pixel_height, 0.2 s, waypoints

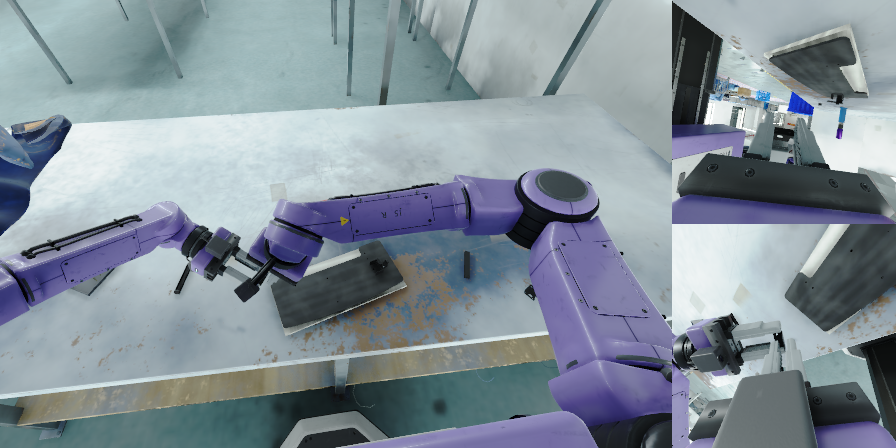R -131 514 281, -38 91 16, 84 41 -34, 10. L -161 551 294, 84 41 -35, 38 0 93, 29. Base. Camera 677, 0 78 62, 100 0 0

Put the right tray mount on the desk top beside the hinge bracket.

R267275156 L257277126500500500471 B500500500
